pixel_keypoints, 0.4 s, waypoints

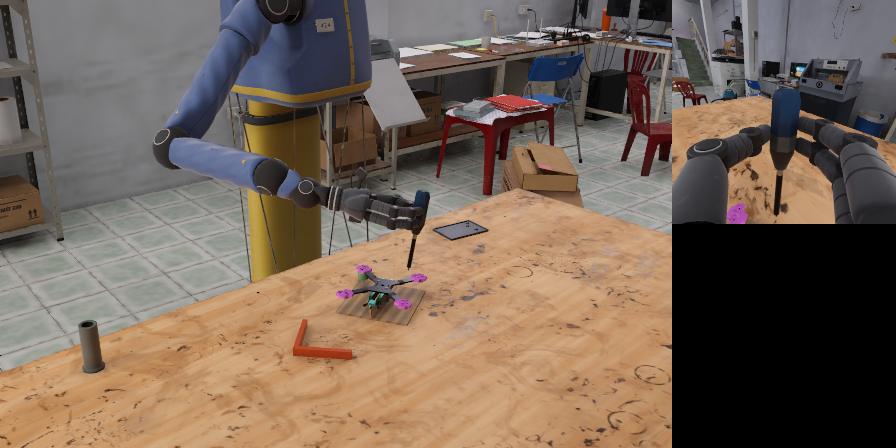R 187 -26 1734, 98 18 -8, -15 36 -92, 28, tips 0 -26 176, 15 24 178, -15 24 178. Base. Camera 893, 0 -93 -38

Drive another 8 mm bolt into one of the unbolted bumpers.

R513498472564502461562509468t500522492i500481494m500481493 B500500500
